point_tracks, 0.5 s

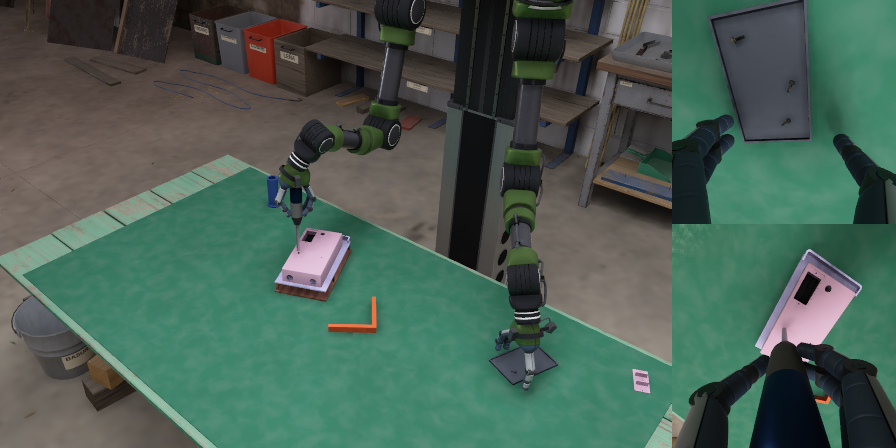R -115 -38 1873, 1 84 55, 95 -18 25, 26, tips 0 -22 145, 12 21 146, -12 21 146. L 447 352 1629, -8 78 62, 25 62 -75, 109, tips 0 64 146, 12 -62 147, -12 -62 147. Base. Camera 1231, -1 -84 -55
0: (293.1, 173.5, 1.807)
1: (287.4, 211.3, 1.868)
2: (302.8, 208.5, 1.879)
3: (0.000, -0.022, 0.145)
4: (0.012, 0.021, 0.146)
5: (-0.012, 0.021, 0.146)
10: (525.3, 330.6, 1.555)
11: (525.0, 383.6, 1.581)
12: (501.4, 343.7, 1.678)
13: (0.000, 0.064, 0.146)
14: (0.012, -0.062, 0.147)
15: (-0.012, -0.062, 0.147)
base: (0.000, 0.000, 0.000)

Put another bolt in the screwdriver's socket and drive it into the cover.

0: (292.8, 160.7, 1.786)
1: (289.6, 198.9, 1.848)
2: (300.0, 197.1, 1.855)
3: (0.000, -0.002, 0.138)
4: (0.012, 0.005, 0.140)
5: (-0.012, 0.005, 0.141)
10: (524.5, 332.3, 1.559)
11: (520.4, 378.5, 1.600)
12: (504.2, 351.2, 1.666)
13: (0.000, 0.042, 0.141)
14: (0.012, -0.042, 0.145)
15: (-0.012, -0.040, 0.142)
